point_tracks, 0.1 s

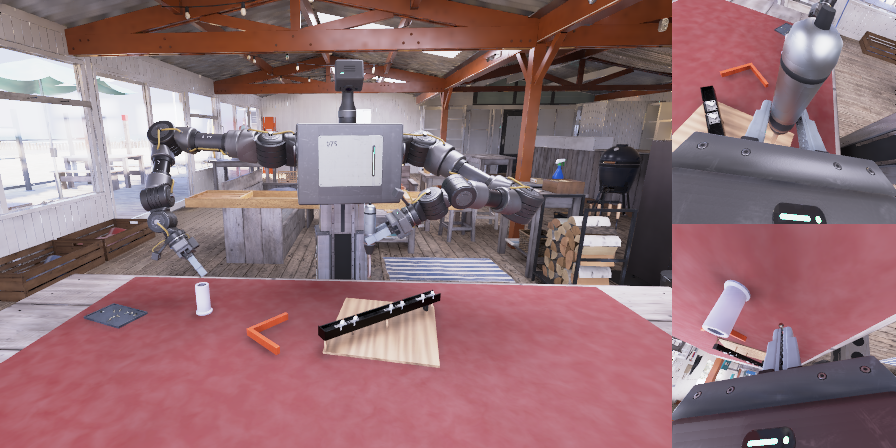R -437 158 1205, 60 80 5, -25 13 96, 2. L 97 42 1078, -87 48 10, -2 -24 97, 35. Base. Camera 527, 0 -97 -24
0: (178.8, 242.2, 1.199)
1: (201.2, 271.3, 1.195)
2: (201.9, 271.4, 1.215)
10: (404.7, 217.5, 1.066)
11: (367.1, 234.6, 1.105)
12: (369.3, 239.9, 1.051)
base: (0.000, 0.000, 0.000)

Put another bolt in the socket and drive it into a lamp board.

0: (185.7, 242.6, 1.206)
1: (210.5, 269.4, 1.200)
2: (209.7, 270.8, 1.217)
10: (395.4, 216.3, 1.069)
11: (358.7, 234.9, 1.091)
12: (359.3, 236.9, 1.071)
